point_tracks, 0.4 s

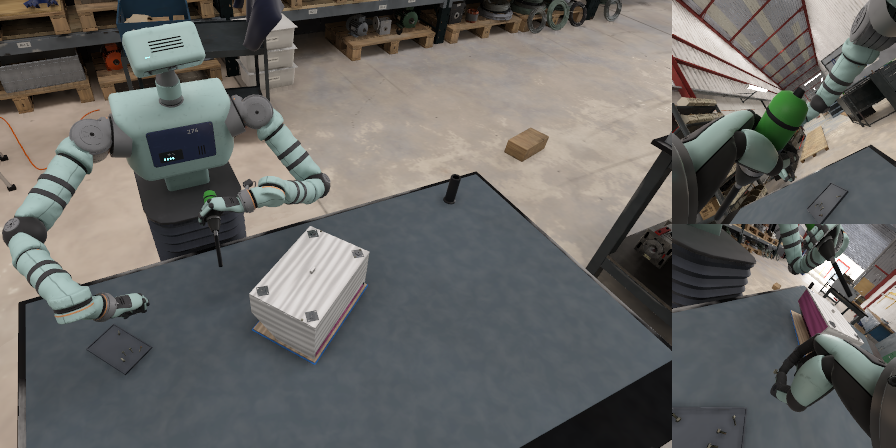R -508 228 1165, -13 56 82, 85 -35 38, 0, tips 15 34 90, 16 45 91, 5 38 53. L -360 -9 1230, -73 61 30, 50 19 84, 0, tips 13 -34 103, 17 -39 104, 4 -37 101. Base. Camera 1151, 5 -72 -69
0: (123.7, 291.8, 1.067)
1: (131.3, 314.3, 1.161)
2: (139.3, 311.0, 1.169)
3: (0.015, 0.034, 0.090)
4: (0.016, 0.045, 0.091)
5: (0.005, 0.038, 0.053)
10: (230.6, 191.5, 1.195)
11: (203.7, 220.6, 1.239)
12: (198.1, 219.1, 1.222)
13: (0.013, -0.034, 0.103)
14: (0.017, -0.039, 0.104)
15: (0.004, -0.037, 0.101)
base: (0.000, 0.000, 0.000)

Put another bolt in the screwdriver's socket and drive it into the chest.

0: (125.7, 284.1, 1.043)
1: (134.1, 307.6, 1.138)
2: (142.6, 304.8, 1.144)
3: (0.016, 0.039, 0.087)
4: (0.017, 0.040, 0.089)
10: (198.1, 189.3, 1.196)
11: (178.0, 222.3, 1.244)
12: (171.2, 220.0, 1.231)
13: (0.020, -0.053, 0.095)
14: (0.015, -0.019, 0.091)
15: (0.004, -0.036, 0.101)
